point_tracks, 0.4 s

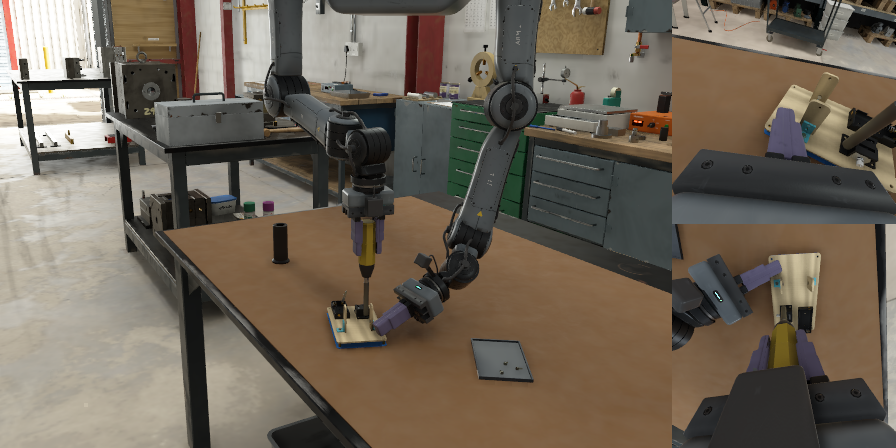R 64 48 1285, 0 95 30, -96 8 -26, 32. L 90 205 1256, -80 52 -29, -47 -26 84, 0. Base. Camera 594, 1 -96 -29
0: (367.2, 189.5, 1.249)
1: (378.1, 245.4, 1.292)
2: (354.0, 247.6, 1.279)
10: (426.0, 292.6, 1.291)
11: (377.6, 323.9, 1.265)
12: (383.0, 327.8, 1.248)
base: (0.000, 0.000, 0.000)

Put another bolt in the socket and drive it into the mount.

0: (366.8, 192.0, 1.253)
1: (370.4, 248.4, 1.291)
2: (361.2, 249.3, 1.286)
10: (426.7, 293.4, 1.293)
11: (378.9, 325.6, 1.268)
12: (384.2, 329.6, 1.251)
